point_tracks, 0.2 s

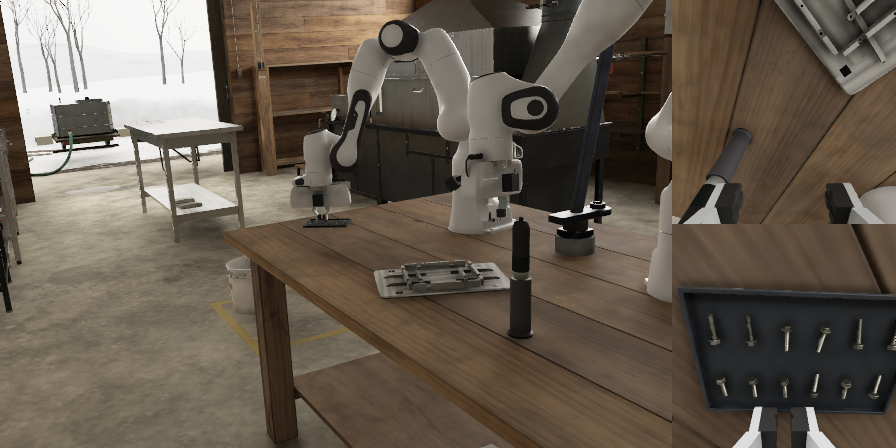R -47 -26 2148, 7 97 24, 98 -2 -18, 9. L 330 -23 1346, 7 99 9, 66 -12 74, 56. Camera 523, -6 -97 -24
0: (318.2, 179.8, 2.120)
1: (316.6, 215.3, 2.151)
2: (325.0, 215.1, 2.146)
10: (490.1, 154.7, 1.335)
11: (501.3, 210.3, 1.374)
12: (483.9, 214.1, 1.318)

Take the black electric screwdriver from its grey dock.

0: (318.2, 179.8, 2.119)
1: (316.5, 215.3, 2.151)
2: (325.1, 215.1, 2.145)
10: (496.7, 143.3, 1.281)
11: (503.8, 200.9, 1.330)
12: (493.8, 205.5, 1.264)
